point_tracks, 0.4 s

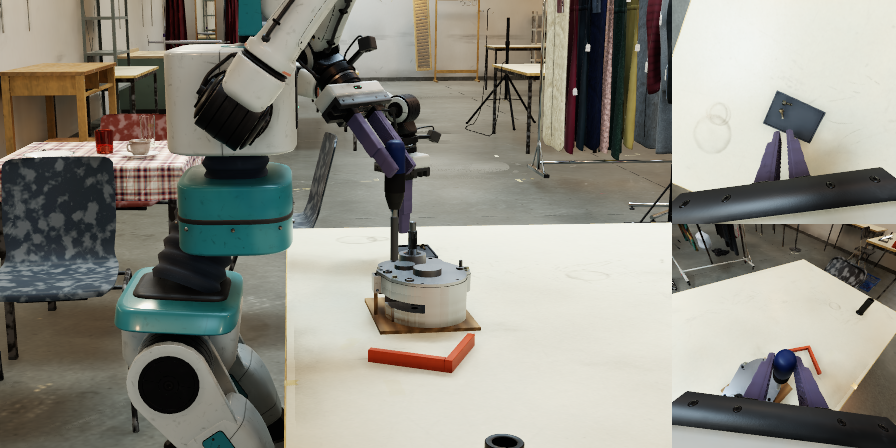R 103 -95 1607, 52 79 -32, -68 16 -72, 34. L 142 6 2147, 0 98 21, 62 17 -76, 11. Base. Camera 519, -1 -98 -21
0: (358.9, 110.0, 1.644)
1: (407.9, 163.3, 1.626)
2: (387.0, 167.2, 1.587)
10: (400.6, 171.7, 2.121)
11: (404.6, 227.0, 2.135)
12: (395.2, 224.6, 2.158)
base: (0.000, 0.000, 0.000)

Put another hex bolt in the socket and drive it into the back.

0: (358.9, 105.5, 1.643)
1: (406.2, 158.9, 1.620)
2: (389.1, 162.0, 1.589)
10: (400.5, 171.8, 2.121)
11: (404.5, 227.0, 2.135)
12: (395.1, 224.7, 2.158)
